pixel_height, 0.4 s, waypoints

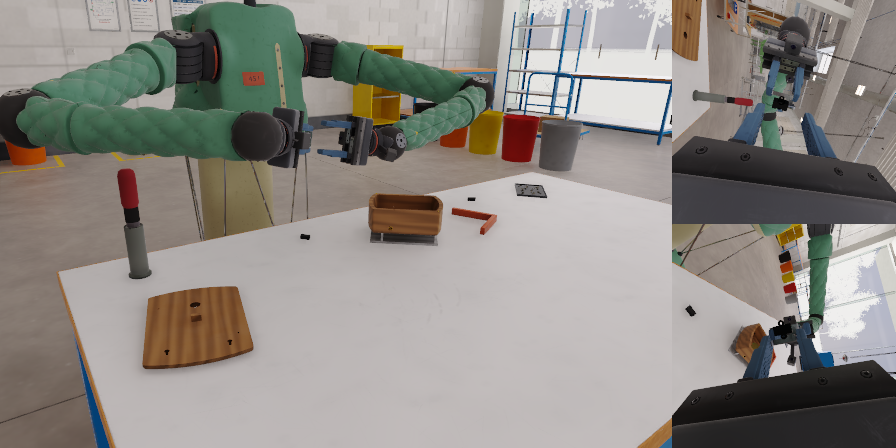R -63 187 1037, 34 18 92, 14 -98 14, 34. L -21 194 1093, -75 -18 -63, 13 -98 11, 52. Camera 477, 0 34 94, 100 -1 0

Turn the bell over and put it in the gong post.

R305138291500500500491 L310135292496500500500
